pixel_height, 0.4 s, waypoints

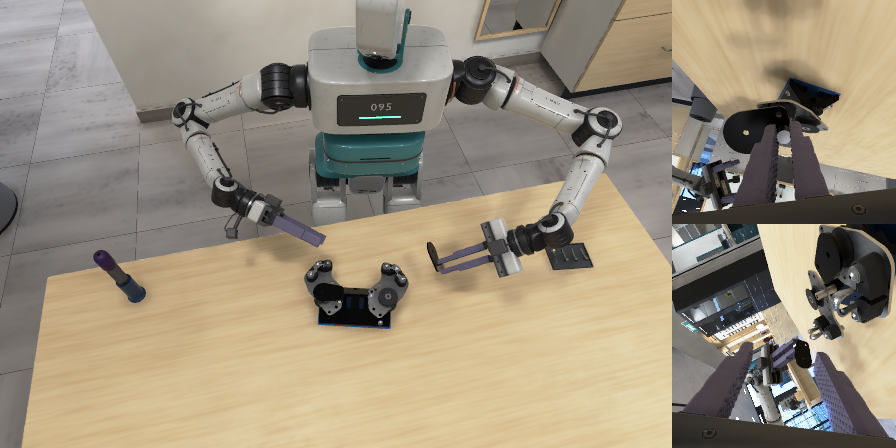R -51 919 549, 89 19 -42, 9 82 57, 67. L 259 968 502, -81 59 -2, 26 32 -91, 14. Base. Camera 1114, -1 84 54, 100 1 0

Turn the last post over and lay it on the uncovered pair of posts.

R333244205516496479500 L417259176528485543487 B500500500
